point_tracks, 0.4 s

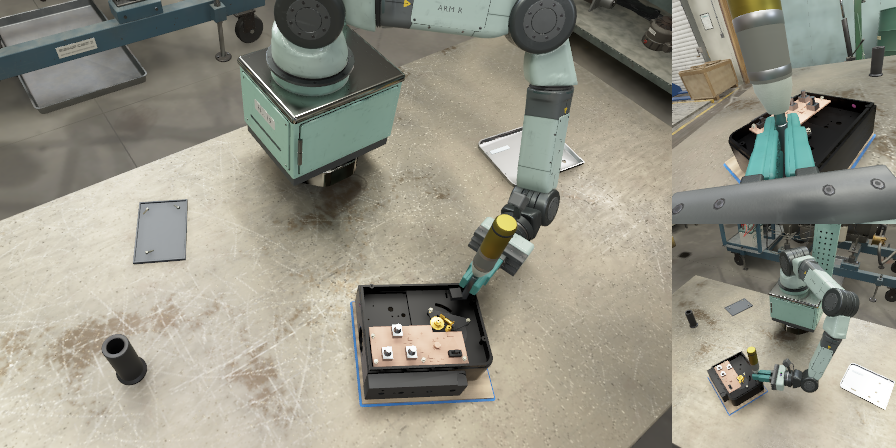R 229 97 844, -65 61 -46, -76 -55 34, 10. Camera 829, 8 -60 -80
0: (506.0, 236.7, 0.899)
1: (478.8, 286.3, 0.838)
2: (463.6, 275.7, 0.849)

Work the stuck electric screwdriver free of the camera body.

0: (506.2, 236.2, 0.900)
1: (476.3, 283.9, 0.842)
2: (466.2, 276.8, 0.849)
